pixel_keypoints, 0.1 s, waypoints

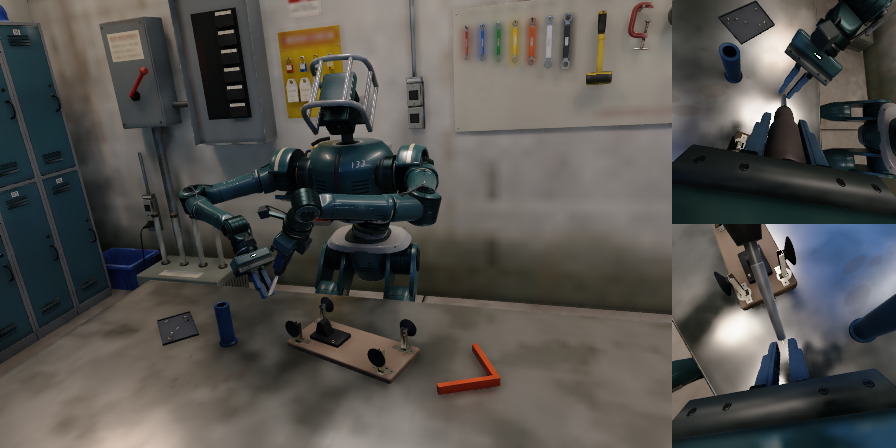R -191 190 1352, 46 86 -20, -77 28 -58, 13. L -134 92 1234, -32 64 70, 48 -52 70, 36. Base. Camera 677, -10 -94 -32

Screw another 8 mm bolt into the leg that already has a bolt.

R412543500435597498426603502 L459508500448548490444555510 B500500500
